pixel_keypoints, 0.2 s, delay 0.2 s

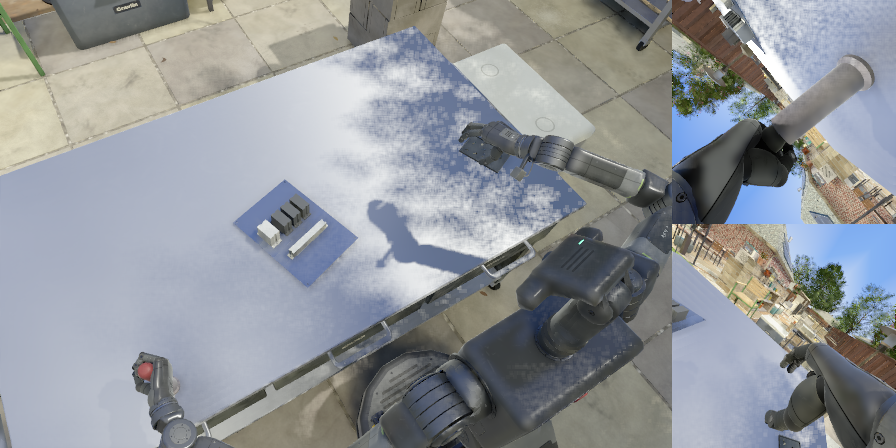R 374 -202 1276, -34 19 92, -62 -78 -7, 66, tips 15 6 124, 24 87 125, 6 87 125, -10 41 66, -21 40 59. L -467 321 1062, -94 -27 21, -34 74 -59, 0, tips 34 -59 106, 20 -38 75, 5 -38 75, -10 -34 73, -21 -34 71. Base. Camera 1244, 4 -50 -87

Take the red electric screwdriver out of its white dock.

R665364500644404500627371500t500500500i500499500m500499500r500500499l500500500 L340738499291717500297705500t501495496i501494485m500495485r500496483l499494479 B500500500
